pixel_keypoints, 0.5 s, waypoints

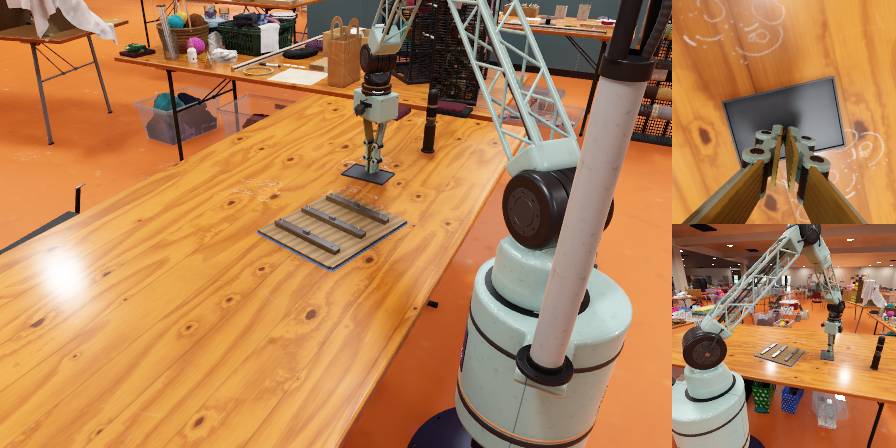R 117 -189 1723, -1 86 51, -63 -40 67, 6. Base. Camera 728, 1 -87 -50

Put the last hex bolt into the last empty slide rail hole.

R537351495537405497533403494
